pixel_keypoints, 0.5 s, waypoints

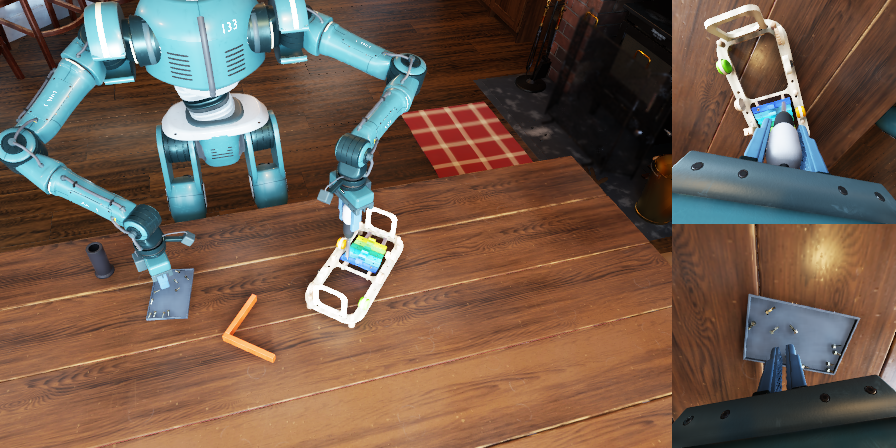R -421 140 1295, -2 69 72, 49 64 -59, 7. L 32 -9 1255, -2 69 72, -55 -61 57, 34. Base. Camera 1074, 2 -69 -72

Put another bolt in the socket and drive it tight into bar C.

R317536500326577502330592499 L515435500511488492516495508 B500500500
